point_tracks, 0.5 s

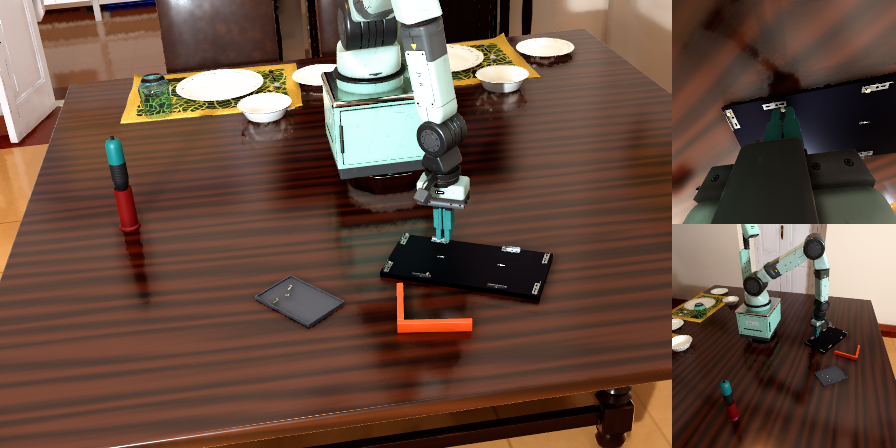R 219 16 1797, 9 84 53, 93 12 -35, 6. Camera 947, -6 -87 -49
0: (442.0, 179.5, 1.733)
1: (437.2, 230.2, 1.801)
2: (449.8, 231.8, 1.792)

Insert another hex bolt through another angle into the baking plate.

0: (442.2, 184.4, 1.738)
1: (438.8, 235.0, 1.805)
2: (448.4, 236.3, 1.798)
